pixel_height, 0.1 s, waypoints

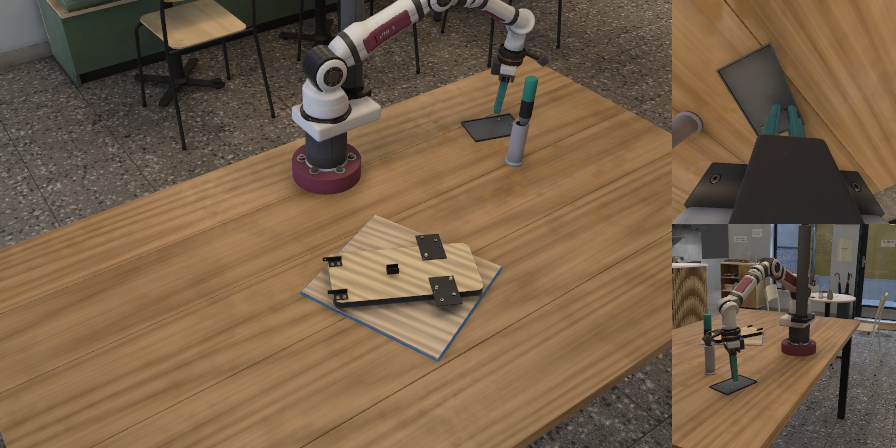R 430 997 1636, -8 100 1, 22 0 98, 11. Camera 1045, 0 65 76, 100 0 0

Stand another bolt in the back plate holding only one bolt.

R497106047500500500500
